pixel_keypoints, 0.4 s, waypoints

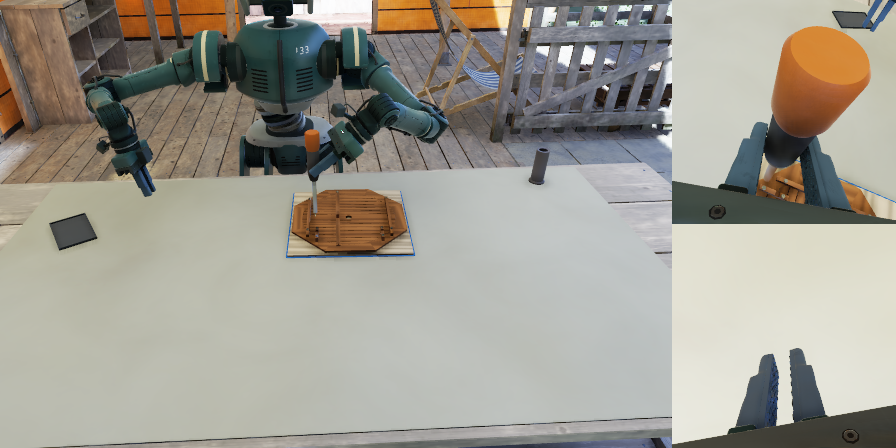R -496 -91 1365, 25 83 50, 14 -54 83, 12. L -52 -134 1223, -77 61 20, -22 -54 81, 29. Base. Camera 793, -1 -83 -55

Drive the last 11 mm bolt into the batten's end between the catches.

R286386496294452501300443501 L538396497497441488500448507 B500500500
